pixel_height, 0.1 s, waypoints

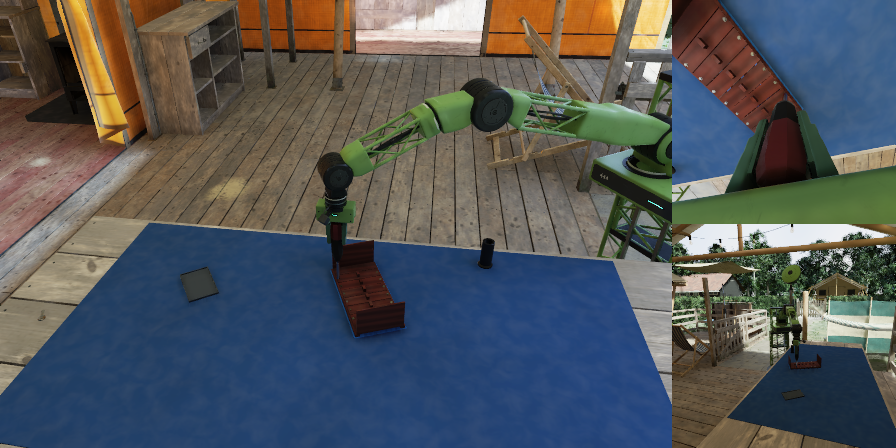R -26 934 1289, -1 100 -3, -98 0 18, 34. Base. Camera 1097, -2 56 83, 100 3 0

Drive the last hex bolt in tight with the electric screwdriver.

R336243159502500499467 B500500500
